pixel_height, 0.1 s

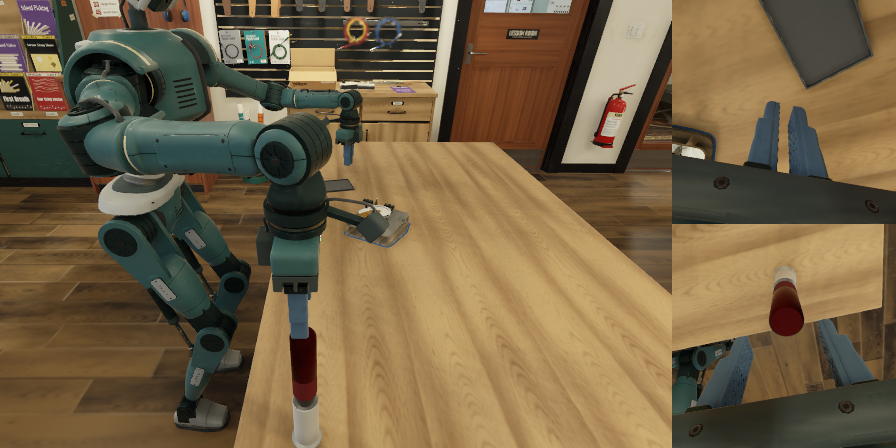R -40 333 365, 0 100 0, 1 0 -100, 58. L 48 481 1277, 0 100 0, 49 0 87, 10. Base. Camera 605, 1 50 87, 100 -1 0

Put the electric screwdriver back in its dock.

R300299286500500500500 L347160123500500500501
